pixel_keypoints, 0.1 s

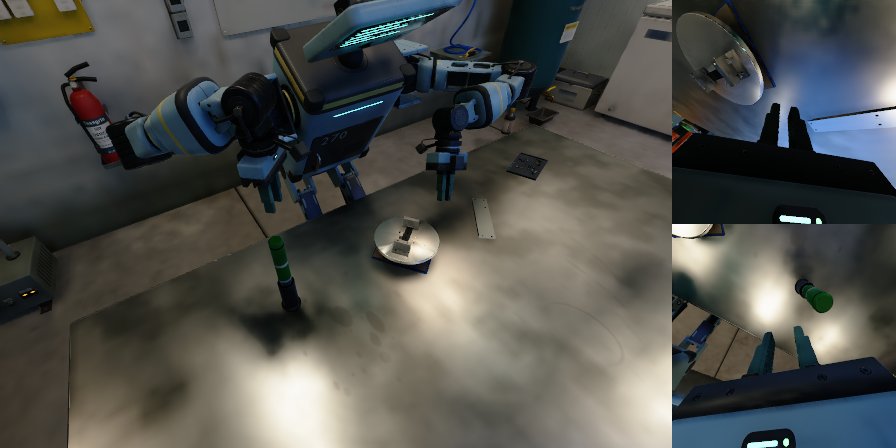R -128 -46 663, 5 73 68, -22 67 -71, 28. L 305 -78 911, -1 98 21, 87 -10 49, 13. Base. Camera 674, -5 -73 -68

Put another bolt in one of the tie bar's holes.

R425387500 L619388507620451512616453503 B500500500
